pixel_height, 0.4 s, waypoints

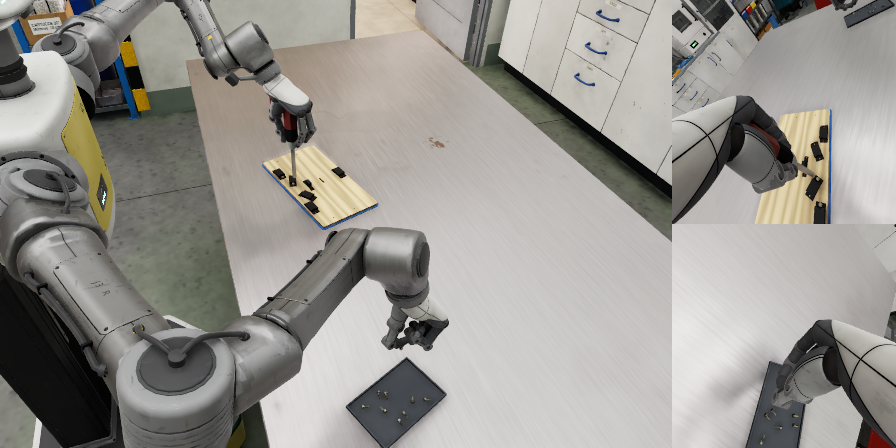R 108 724 484, -32 92 -22, 86 38 35, 0, tips 19 44 122, 20 56 123, 7 48 69, -11 46 62. L -106 642 1004, -5 100 1, -92 -4 38, 19, tips 15 -31 134, 20 -67 135, 4 -66 133, -11 -46 60. Base. Camera 794, 0 67 74, 100 0 0

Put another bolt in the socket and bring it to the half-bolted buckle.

R397320077510445498500t498505498i501496498m500500500r500499500 L291138153500500500486t496456479i502526489m501515493r500501500
